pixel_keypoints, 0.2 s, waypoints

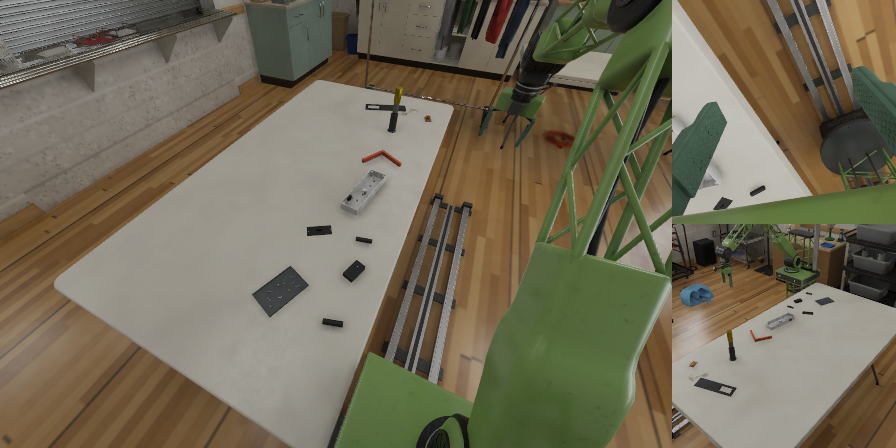R 551 -294 850, 0 64 77, 79 47 -38, 104. Base. Head 25 50. Camera 741, 0 -64 -76

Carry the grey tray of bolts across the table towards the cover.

R670335517634374519669397511
